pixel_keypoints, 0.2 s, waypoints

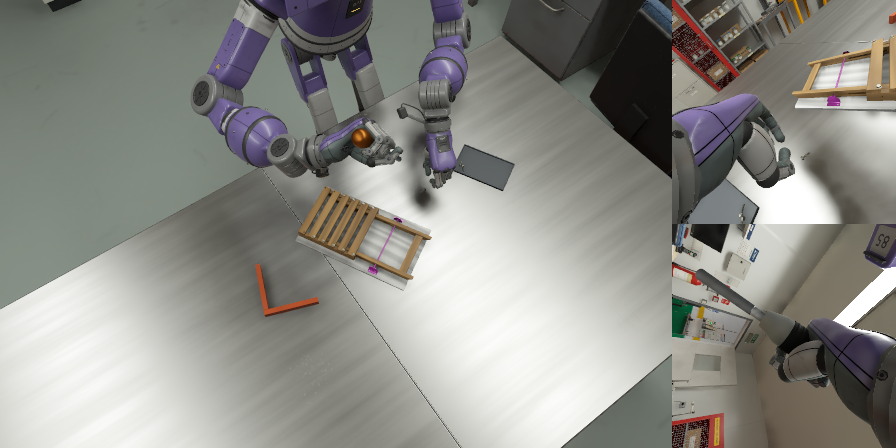R 107 -113 842, 71 55 -44, 53 -83 -18, 0, tips 36 65 101, 20 37 70, 5 35 69, -9 32 63. L 247 -117 1228, -2 53 85, -28 -82 50, 3, tips 18 -34 106, 18 -60 108, 7 -43 74, -10 -41 66. Base. Camera 1100, -3 -45 -89

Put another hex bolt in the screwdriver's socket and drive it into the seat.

R511358499555412500561398500t499505498i501509485m501510487r499512489 L597398520588438517590444521t500499500i500500500m500500500r500500500
